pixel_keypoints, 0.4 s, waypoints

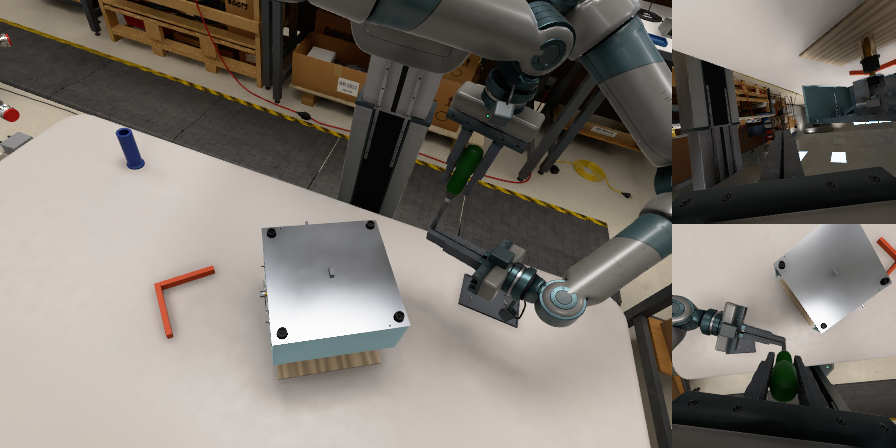R 223 -78 680, -13 61 78, -82 -51 26, 35. L 210 23 794, -73 -46 51, -69 50 -52, 2. Base. Camera 805, 13 -62 -77

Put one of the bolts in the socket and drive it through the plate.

R650354498632443500610425497 L649558500592521496601509506 B500500500
